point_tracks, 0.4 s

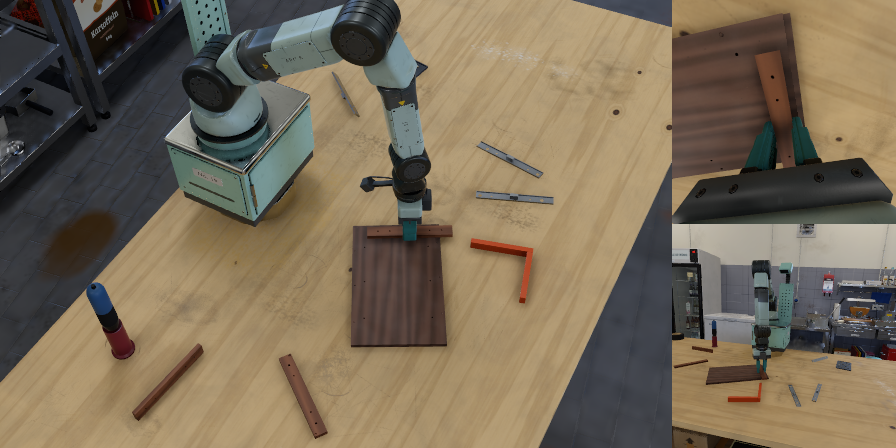R 159 11 1853, 6 63 77, 3 -77 63, 25. Camera 1465, -6 -64 -77
0: (408.4, 191.6, 1.761)
1: (408.6, 236.3, 1.839)
2: (408.0, 220.3, 1.867)

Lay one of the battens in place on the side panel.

0: (400.8, 195.5, 1.740)
1: (401.2, 239.3, 1.820)
2: (400.8, 225.3, 1.845)
